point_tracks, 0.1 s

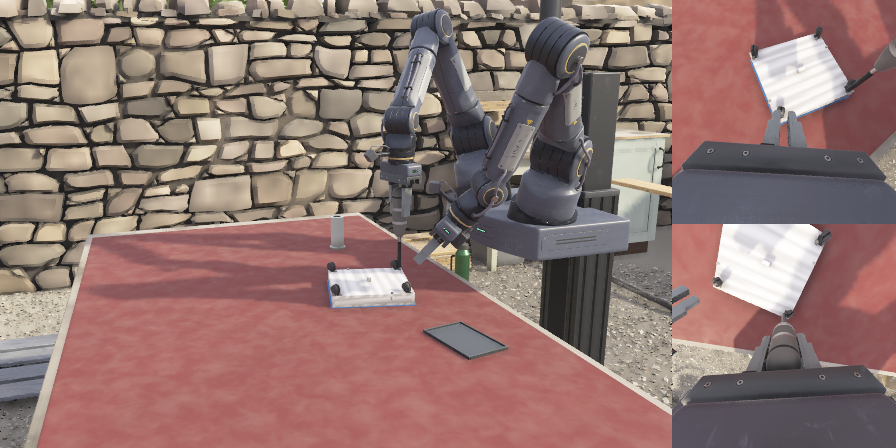R 161 -35 1602, 1 97 24, -54 -19 82, 36. L 194 75 1449, -59 68 43, 39 -22 89, 9. Base. Camera 531, -2 -97 -24
0: (399.5, 161.8, 1.574)
1: (405.9, 211.2, 1.580)
2: (392.1, 207.3, 1.625)
10: (455.7, 219.8, 1.398)
11: (421.9, 254.3, 1.462)
12: (418.4, 257.7, 1.436)
base: (0.000, 0.000, 0.000)

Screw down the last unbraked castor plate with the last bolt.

0: (400.8, 161.6, 1.575)
1: (402.3, 209.6, 1.595)
2: (397.4, 208.3, 1.611)
10: (455.7, 219.8, 1.398)
11: (422.0, 254.2, 1.463)
12: (418.4, 257.7, 1.436)
